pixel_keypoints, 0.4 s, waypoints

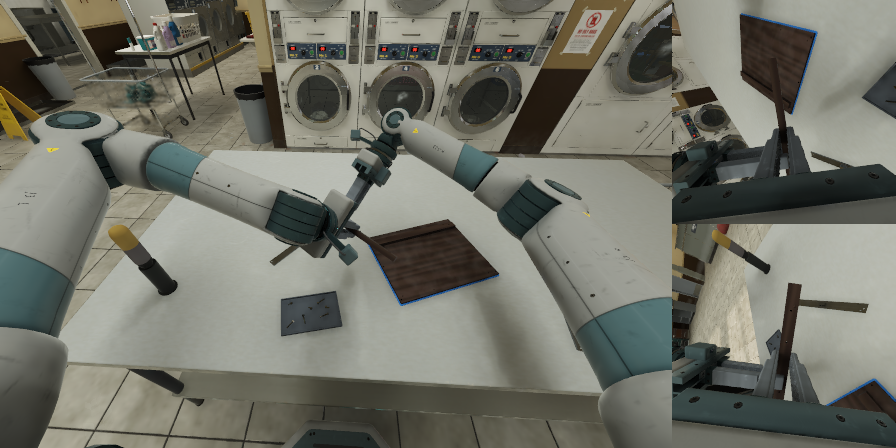R 16 -16 629, -52 84 14, 39 9 92, 20. L 39 14 608, 39 9 92, -52 84 14, 12. Base. Camera 600, 0 -72 -70

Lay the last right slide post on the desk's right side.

R530428499503489515506489485 L495501500508521503521492497 B500500500
